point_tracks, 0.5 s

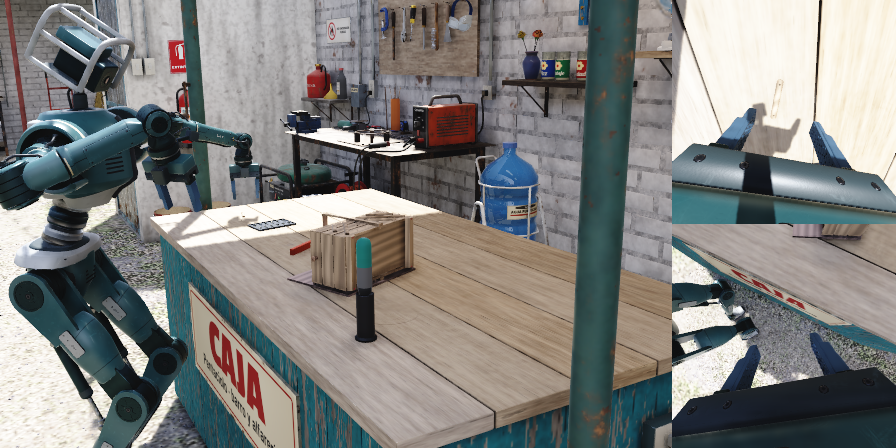R -348 -44 1579, 17 83 53, 91 8 -41, 70. L -344 -109 2662, 4 97 24, 99 -7 15, 75. Base. Camera 599, -3 -97 -24
0: (165.6, 156.8, 1.516)
1: (165.4, 202.2, 1.598)
2: (197.8, 204.9, 1.560)
10: (242.8, 163.4, 2.633)
11: (257.5, 193.6, 2.669)
12: (232.4, 195.4, 2.655)
base: (0.000, 0.000, 0.000)

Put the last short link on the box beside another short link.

10: (240.9, 168.9, 2.639)
11: (251.0, 199.3, 2.673)
12: (235.2, 200.4, 2.663)
